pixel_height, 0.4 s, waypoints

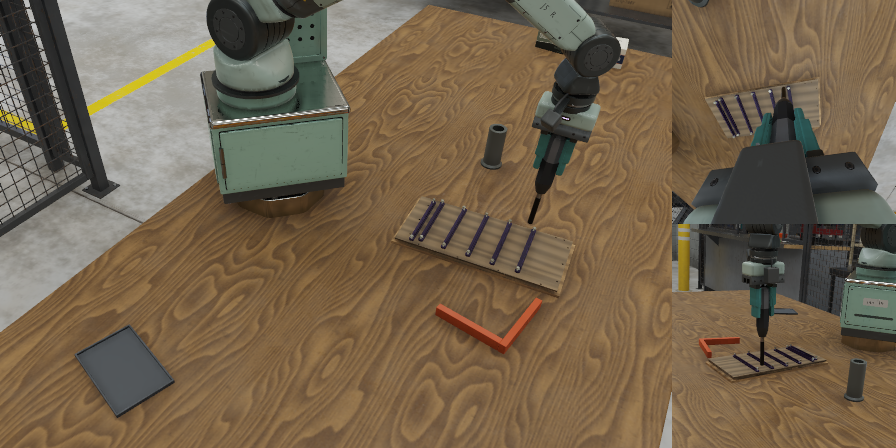R 390 633 922, -4 100 3, 89 4 -45, 30. Camera 809, 1 65 76, 100 -1 0

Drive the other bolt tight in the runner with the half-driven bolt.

R551163176499500500470
